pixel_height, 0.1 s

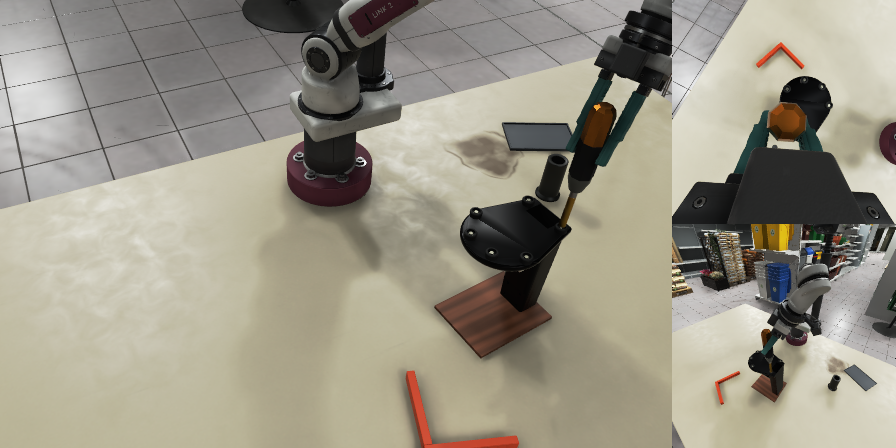R 340 523 690, -33 87 -36, -75 -1 67, 30. Camera 871, 2 69 72, 100 -2 0

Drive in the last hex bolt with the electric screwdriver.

R587148346498500500470
